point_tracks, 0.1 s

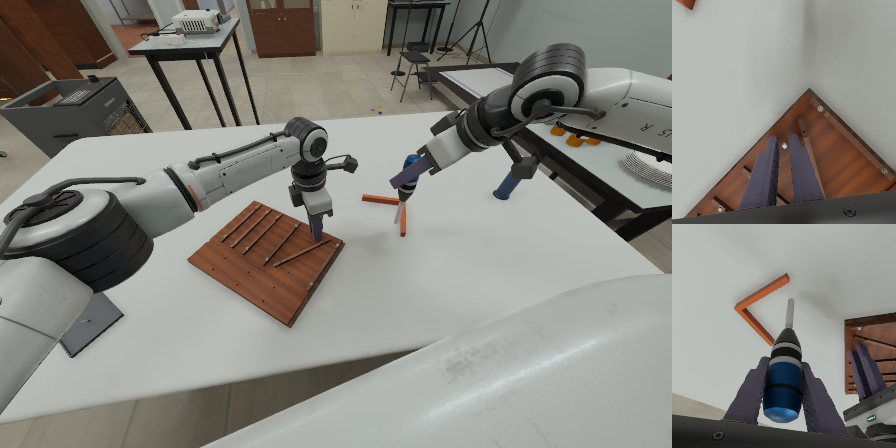R 148 -102 490, -34 21 91, -78 48 -40, 37. L -52 20 583, 0 64 77, 38 71 -59, 14. Base. Head -20 50. Camera 497, 0 -64 -77
0: (446.4, 148.2, 0.381)
1: (411.0, 171.5, 0.502)
2: (393.9, 182.0, 0.479)
10: (311.3, 197.5, 0.491)
11: (317.4, 235.7, 0.573)
12: (313.1, 226.1, 0.593)
base: (0.000, 0.000, 0.000)
head: (-0.348, 0.874)

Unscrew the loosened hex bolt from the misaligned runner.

0: (446.7, 147.8, 0.380)
1: (409.7, 172.1, 0.499)
2: (395.5, 180.8, 0.480)
10: (311.3, 197.5, 0.491)
11: (317.3, 235.7, 0.573)
12: (313.2, 226.1, 0.593)
